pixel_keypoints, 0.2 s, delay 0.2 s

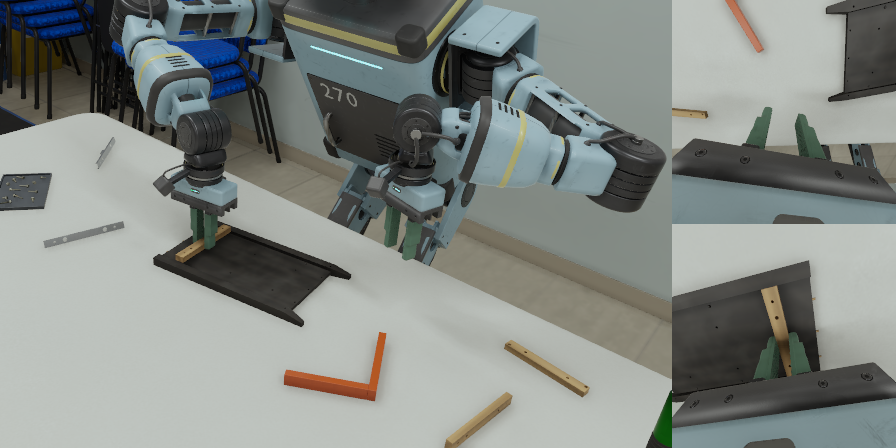R -239 27 1263, -9 87 48, -87 -30 38, 15. L 102 34 1111, -8 86 50, -59 -44 67, 34. Base. Camera 1461, 8 -86 -50

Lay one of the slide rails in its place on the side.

R366437500372528504363523500 L572430500
